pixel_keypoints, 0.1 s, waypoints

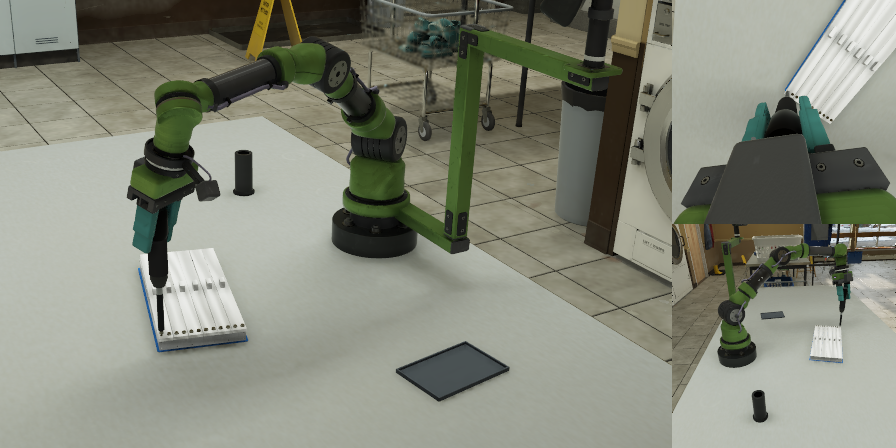R -271 19 1412, -26 83 50, 50 -33 80, 36. Camera 1538, 3 -92 -40

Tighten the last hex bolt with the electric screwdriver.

R332416502313523512321516491
